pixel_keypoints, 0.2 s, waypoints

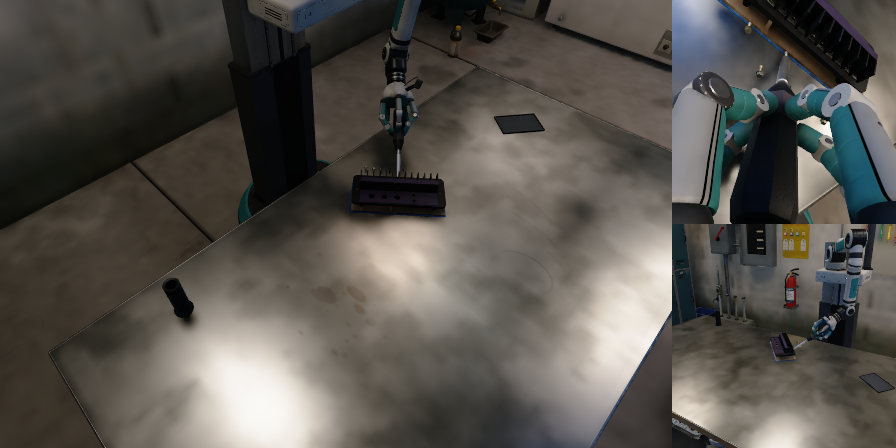R 194 -294 1396, 1 99 -10, -94 4 33, 26, tips 0 -22 143, 15 -5 143, 5 17 142, -19 15 144, -25 -11 145. Base. Camera 973, -1 -65 -76

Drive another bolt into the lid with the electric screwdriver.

R558308513564360510555362506t500524484i472508479m488472477r520467469l537518468 B500500500
